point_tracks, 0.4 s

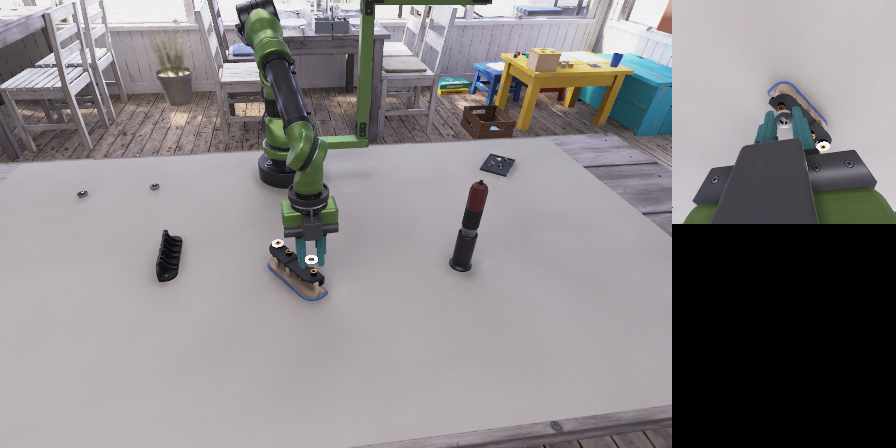R -47 64 784, -1 80 60, -98 10 -15, 24. Camera 604, 1 -80 -60
0: (308.1, 204.5, 0.712)
1: (321.8, 255.8, 0.787)
2: (298.5, 258.5, 0.781)

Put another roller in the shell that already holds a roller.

0: (310.9, 209.6, 0.715)
1: (317.9, 261.3, 0.788)
2: (307.5, 262.7, 0.784)
